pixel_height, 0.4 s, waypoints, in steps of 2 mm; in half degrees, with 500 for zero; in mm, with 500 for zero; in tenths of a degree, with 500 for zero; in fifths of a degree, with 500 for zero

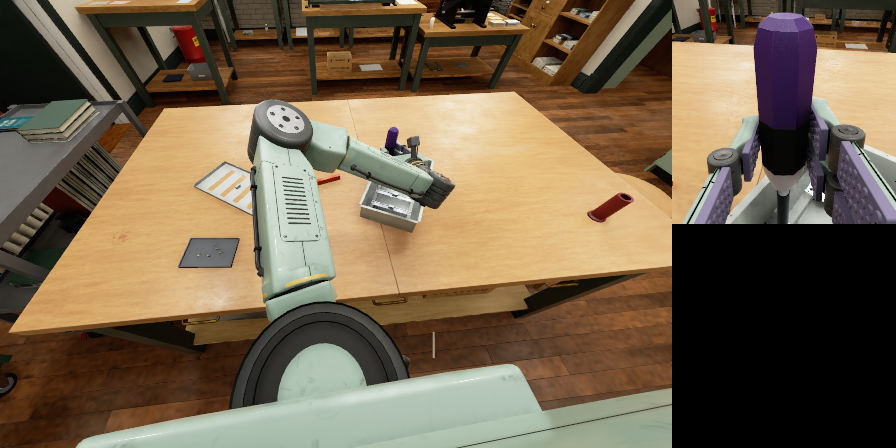R 171 435 606, -24 24 94, 97 0 24, 30. Base. Head -8 54. Camera 1341, 0 81 59, 100 0 0

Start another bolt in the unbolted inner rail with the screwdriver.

R389149452500500500470 B500500500
